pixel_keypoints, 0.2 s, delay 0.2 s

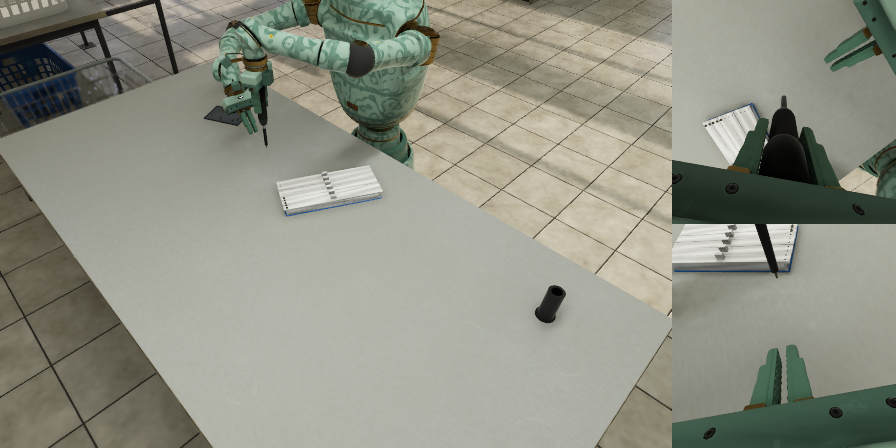R -279 -317 1570, 40 91 11, -82 41 -39, 8. L -224 -353 1402, 1 72 69, 33 -65 68, 34. Base. Camera 965, -1 -72 -70

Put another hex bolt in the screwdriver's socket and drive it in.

R409296516418350524407351530 L428295464436346464430358469 B500500500
